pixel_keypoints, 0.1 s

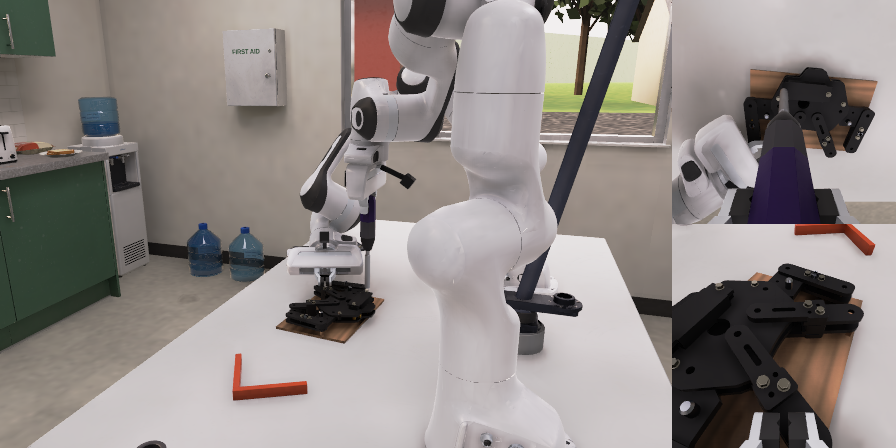R -28 146 1344, 1 67 -74, -100 1 0, 5. L 74 -42 1221, -1 96 27, -34 25 -91, 34. Camera 545, -1 -96 -26

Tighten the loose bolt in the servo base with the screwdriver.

R488535500495585500482585500 L532395501528475505533468497
